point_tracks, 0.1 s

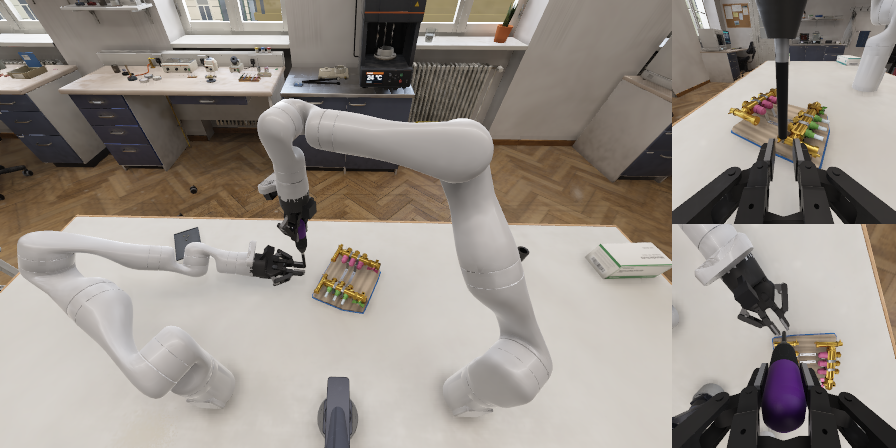R -103 17 721, -1 68 73, 49 -64 60, 35. L -129 149 859, 96 13 23, 6 73 -68, 20. Camera 826, 0 -68 -73
0: (293.3, 196.6, 0.633)
1: (292.4, 235.6, 0.705)
2: (303.6, 222.8, 0.738)
10: (259.3, 264.3, 0.831)
11: (296.1, 272.8, 0.845)
12: (296.6, 262.6, 0.872)

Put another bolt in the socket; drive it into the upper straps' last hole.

0: (293.6, 195.5, 0.630)
1: (296.3, 230.5, 0.712)
2: (300.4, 225.8, 0.724)
10: (255.8, 264.4, 0.832)
11: (292.7, 272.4, 0.848)
12: (293.2, 263.1, 0.872)
